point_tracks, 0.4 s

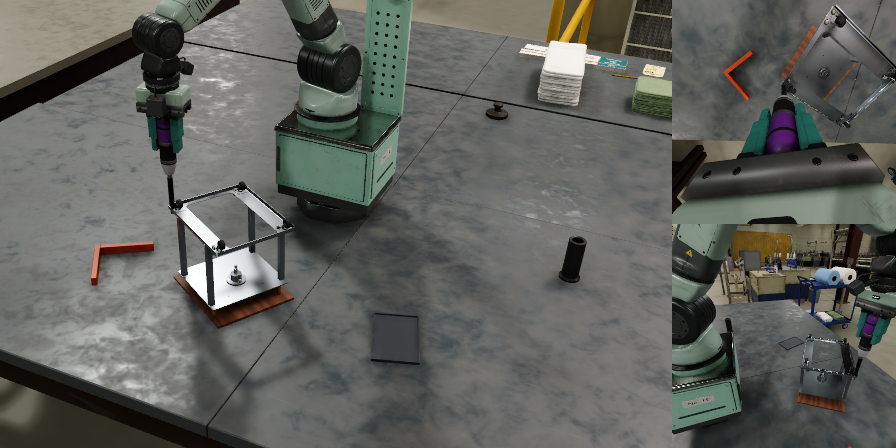R -339 -161 1552, -4 85 53, 98 13 -14, 33. Camera 1026, 4 -85 -53
0: (161.6, 86.8, 1.488)
1: (153.8, 141.4, 1.555)
2: (178.8, 144.5, 1.548)

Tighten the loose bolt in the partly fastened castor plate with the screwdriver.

0: (161.9, 88.4, 1.491)
1: (161.8, 143.9, 1.555)
2: (171.2, 145.1, 1.552)
